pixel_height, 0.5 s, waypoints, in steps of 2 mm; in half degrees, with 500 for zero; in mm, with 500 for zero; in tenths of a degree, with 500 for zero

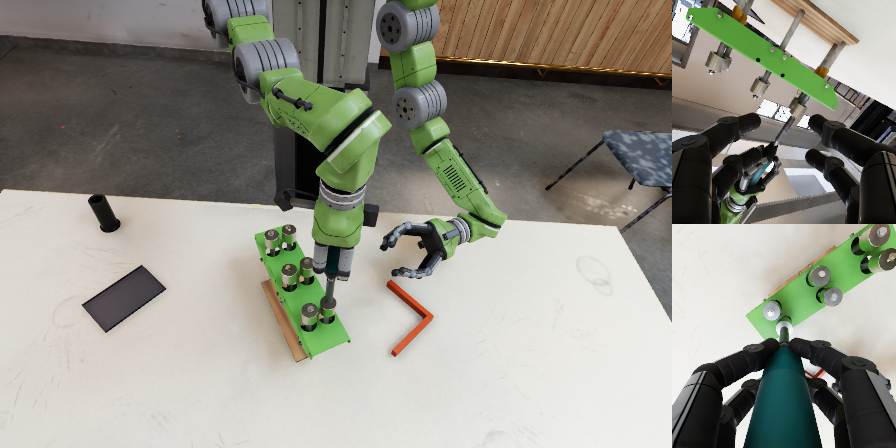R 31 530 385, -1 100 -1, 12 1 99, 7, tips 19 -11 146, 18 12 145, -18 12 145, -18 -12 145. L 170 675 509, -88 0 -48, 42 50 -76, 42, tips 18 29 147, 18 -29 147, -18 -29 146, -18 29 147. Base. Camera 1591, 5 75 66, 100 -7 0

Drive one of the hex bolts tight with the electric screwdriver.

R332261531500500500493t498520489i505474486m505473484r505526485 L394257458500500500499t500499500i500500500m500499500r500501500 B500500500
